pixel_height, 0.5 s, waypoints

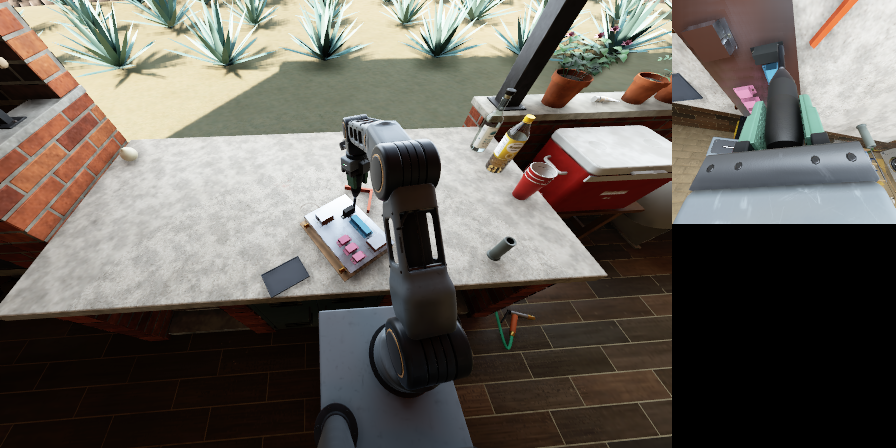R 77 556 591, 10 98 -14, 81 1 59, 37. Base. Head -4 54. Camera 764, 0 81 59, 100 0 0

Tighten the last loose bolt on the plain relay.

R357182203500500500463 B500500500 E499500
